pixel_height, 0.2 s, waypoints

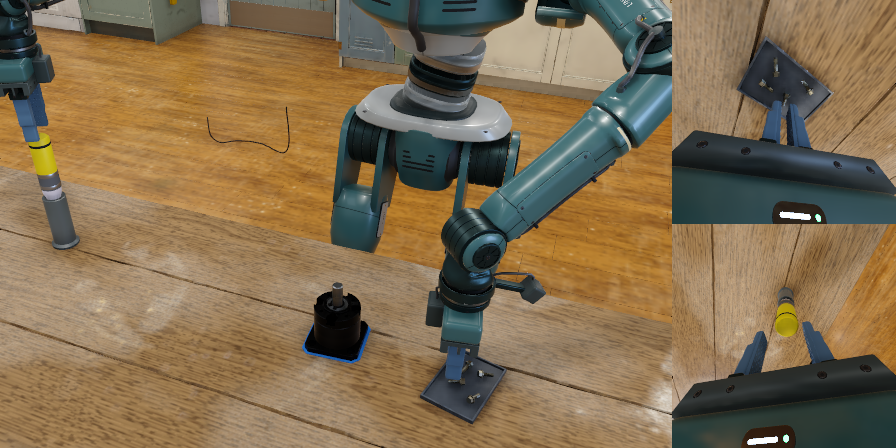R -485 443 963, 0 100 0, -14 0 99, 50. L 168 639 629, 0 100 0, -20 0 -98, 10. Base. Camera 676, 1 55 84, 100 -1 0

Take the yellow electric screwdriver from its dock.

R041150186500500500500 L453364037500500500501 B500499500
